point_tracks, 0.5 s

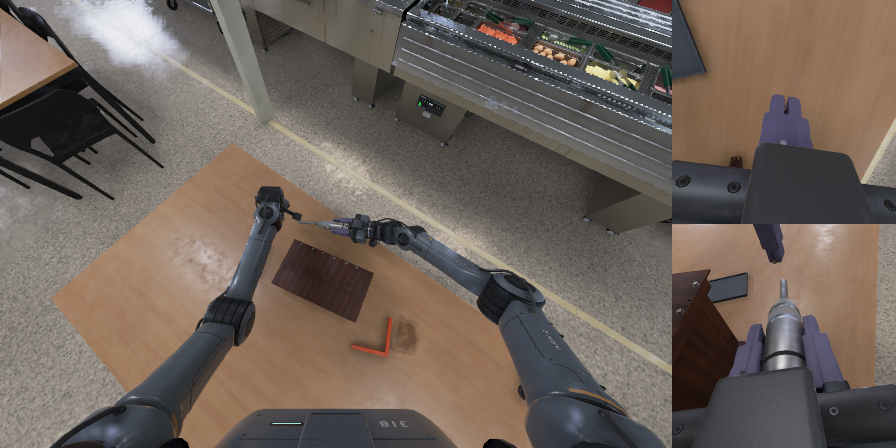R 0 7 844, -91 -11 39, 26 -89 37, 34. L -227 -27 905, -11 27 96, 57 -77 28, 2. Base. Head 0 68. Camera 937, 0 -37 -93
0: (365.8, 228.7, 0.797)
1: (333.1, 231.3, 0.834)
2: (336.9, 218.6, 0.854)
10: (274.3, 206.1, 0.791)
11: (280.6, 214.3, 0.908)
12: (277.1, 218.4, 0.902)
base: (0.000, 0.000, 0.000)
head: (0.001, 1.186)

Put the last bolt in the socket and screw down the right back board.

0: (365.9, 228.5, 0.797)
1: (334.3, 227.1, 0.840)
2: (335.7, 222.3, 0.847)
10: (280.1, 205.2, 0.811)
11: (286.1, 215.6, 0.927)
12: (284.3, 219.9, 0.919)
